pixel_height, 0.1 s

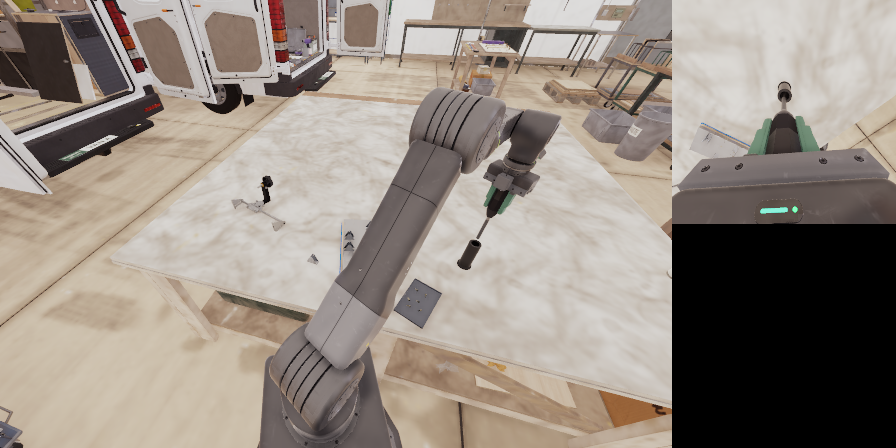R 458 465 574, 0 100 0, 58 0 -82, 32. Base. Camera 735, 0 68 73, 100 0 0

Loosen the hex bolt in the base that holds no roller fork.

R493207264500500500468 B500500500
